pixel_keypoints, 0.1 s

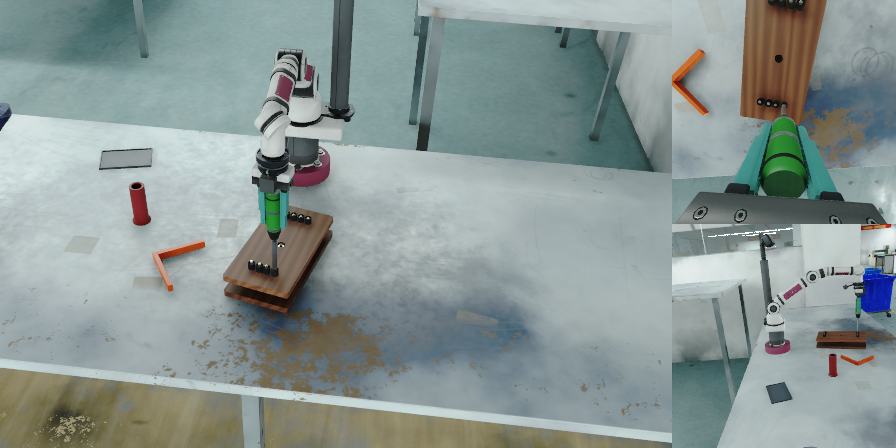R -135 -9 1571, -4 79 61, 96 20 -19, 33. Camera 1191, 4 -79 -62

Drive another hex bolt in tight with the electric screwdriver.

R437426501433494499442496503
